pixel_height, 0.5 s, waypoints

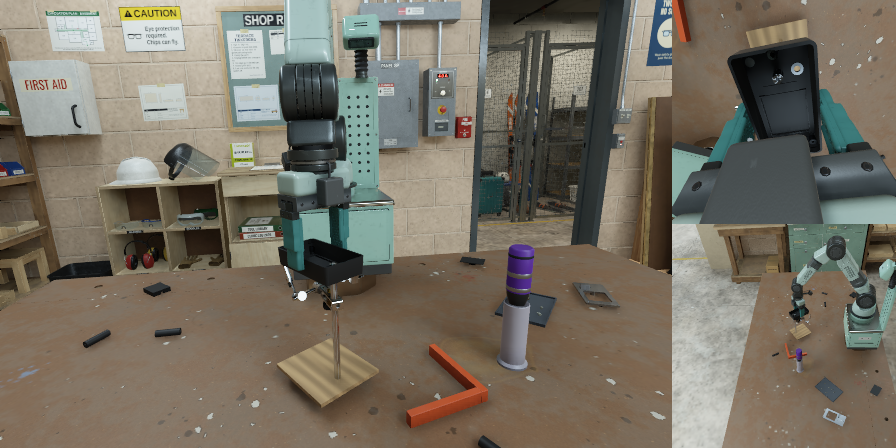R -33 168 503, 0 100 1, -77 0 -63, 69. Camera 391, -1 24 97, 100 4 0

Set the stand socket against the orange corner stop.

R388249227500528500490
